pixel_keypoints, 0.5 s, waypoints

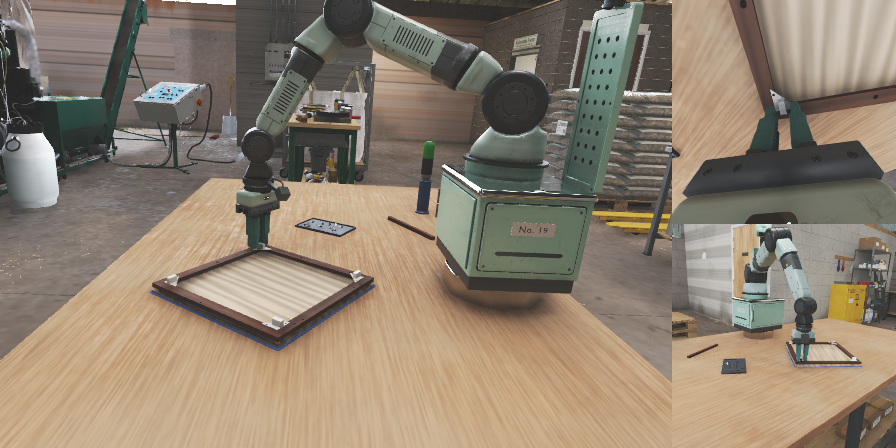R -182 39 1074, -6 95 30, -56 22 -80, 20. Camera 396, 5 -96 -29

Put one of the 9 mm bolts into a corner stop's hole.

R422437495426509492417515497
